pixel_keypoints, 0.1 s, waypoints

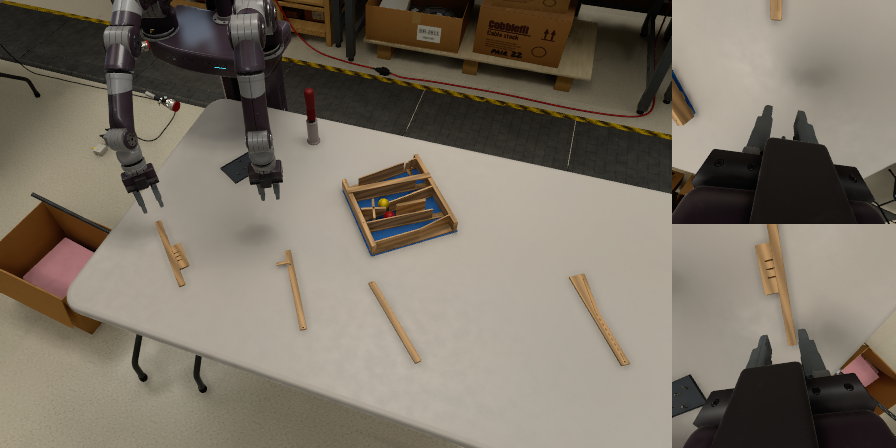R -561 -57 1677, 19 81 55, -89 38 -24, 40. L -199 -89 1659, 4 61 79, -100 8 -1, 33. Base. Camera 1372, -4 -62 -78

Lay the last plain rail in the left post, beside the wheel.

R302423503327468503308479503 L428413500425456500442454500 B500500500
